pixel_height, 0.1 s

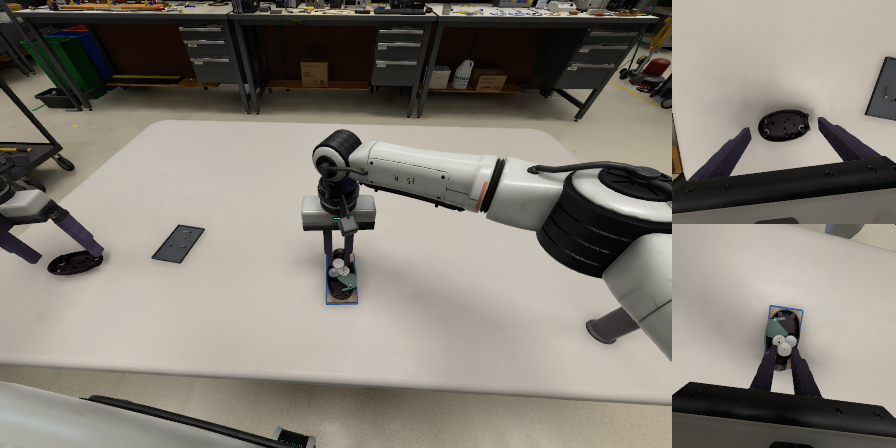R 6 467 328, 1 100 -1, -100 1 -2, 26. L -626 478 350, 1 100 0, 99 -1 14, 124. Base. Head 12 47. Camera 524, 0 73 68, 100 0 0

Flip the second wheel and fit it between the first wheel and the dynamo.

R337258054500500500474 L064252046 B500500500
